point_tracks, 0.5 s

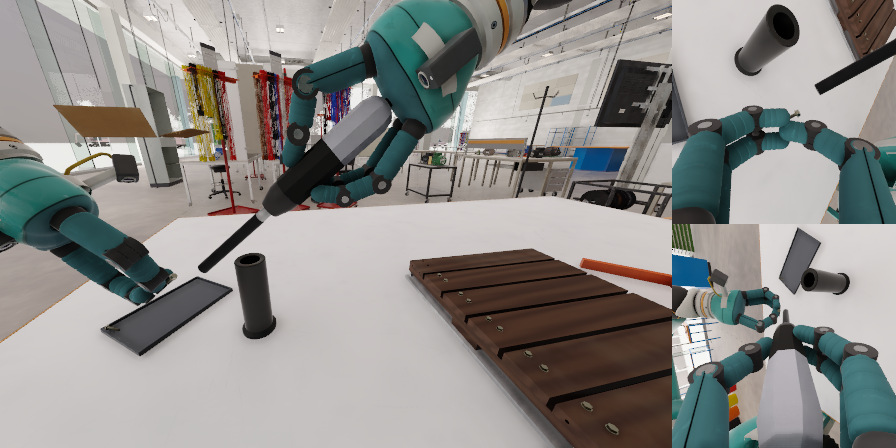R -24 -49 199, -77 60 22, 63 64 43, 18, tips 0 -17 144, 12 16 146, -12 20 146. L -172 67 224, 64 70 31, 66 -31 -68, 0, tips 0 5 129, 12 -3 130, -12 -2 129. Base. Head -4 20. Camera 257, 0 -94 -34
0: (423.6, 65.0, 0.173)
1: (292.9, 150.5, 0.191)
2: (322.5, 183.1, 0.207)
3: (0.000, -0.017, 0.144)
4: (0.012, 0.016, 0.146)
5: (-0.012, 0.020, 0.146)
10: (35.5, 202.1, 0.187)
11: (163.7, 288.8, 0.217)
12: (161.0, 290.8, 0.230)
13: (0.000, 0.005, 0.129)
14: (0.012, -0.003, 0.130)
15: (-0.012, -0.002, 0.129)
base: (0.000, 0.000, 0.000)
head: (-0.076, 0.348)

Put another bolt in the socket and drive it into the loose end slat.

0: (409.7, 75.9, 0.172)
1: (285.2, 166.0, 0.193)
2: (303.9, 185.8, 0.203)
3: (0.000, 0.010, 0.130)
4: (0.012, -0.006, 0.137)
5: (-0.012, -0.003, 0.136)
10: (35.5, 202.0, 0.187)
11: (163.5, 288.8, 0.216)
12: (160.9, 290.9, 0.230)
13: (0.000, -0.002, 0.124)
14: (0.012, 0.002, 0.127)
15: (-0.012, 0.003, 0.126)
head: (-0.074, 0.348)
